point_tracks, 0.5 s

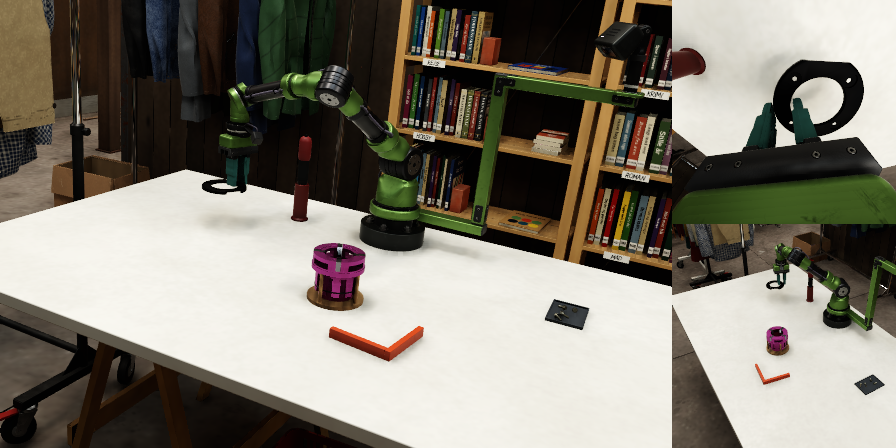R -260 -115 1873, -9 95 31, -66 18 -73, 26. Camera 633, 9 -94 -32
0: (238.1, 134.3, 1.836)
1: (242.8, 178.1, 1.890)
2: (229.3, 180.5, 1.857)

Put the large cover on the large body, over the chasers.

0: (247.1, 138.0, 1.718)
1: (247.5, 185.2, 1.764)
2: (243.6, 187.0, 1.746)
